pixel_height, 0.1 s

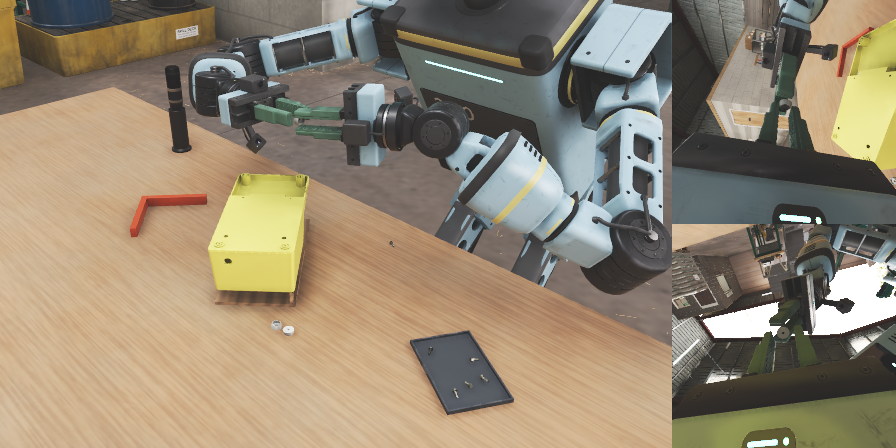R -63 366 951, 70 -8 -71, 71 1 70, 28. L -47 369 931, -94 8 34, 7 100 -6, 15. Base. Camera 656, 0 51 86, 100 0 0

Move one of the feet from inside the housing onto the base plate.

R291114290500500501500 L305123287498500499495 B500500500
